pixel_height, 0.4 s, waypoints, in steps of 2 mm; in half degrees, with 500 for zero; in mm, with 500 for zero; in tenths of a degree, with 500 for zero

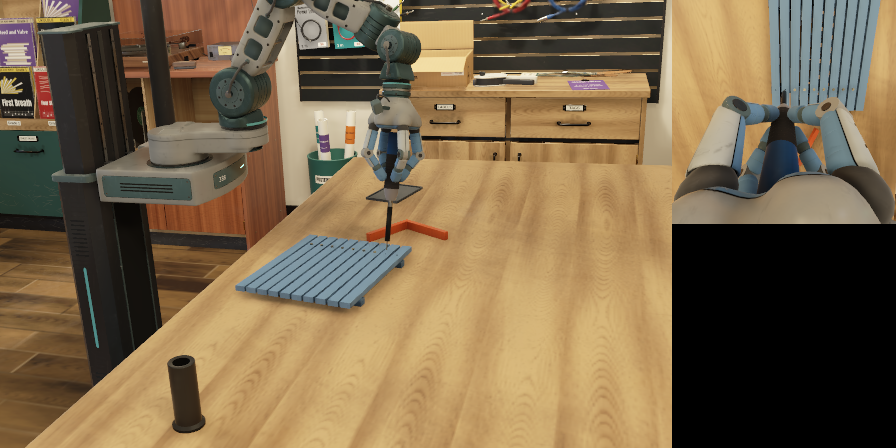R 93 452 1625, -10 97 -23, -32 19 93, 24, tips 0 -22 155, 20 0 155, 0 21 155, -21 0 155. Base. Camera 1400, -2 32 95, 100 5 0

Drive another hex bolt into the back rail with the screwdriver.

R389177471501500500485t499518490i474502484m495467477r534502476 B500500500
